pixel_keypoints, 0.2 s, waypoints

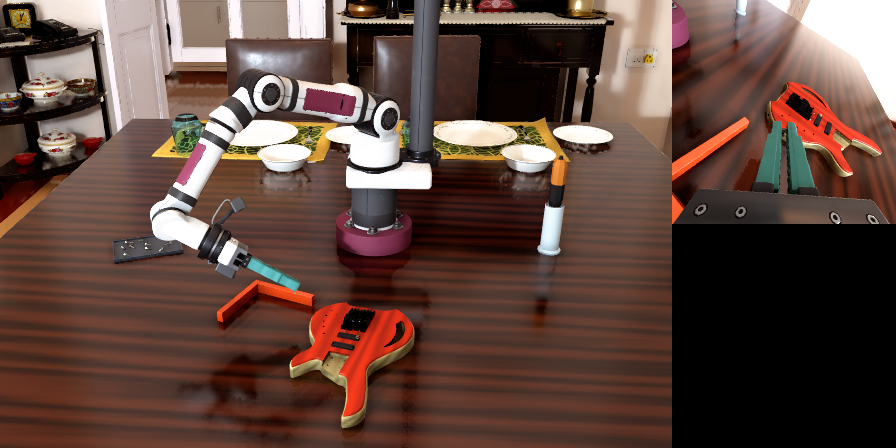R -79 107 1261, 87 47 14, 11 9 -99, 6. Camera 1467, -1 -91 -42

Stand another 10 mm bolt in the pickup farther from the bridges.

R408558486471598474470603478
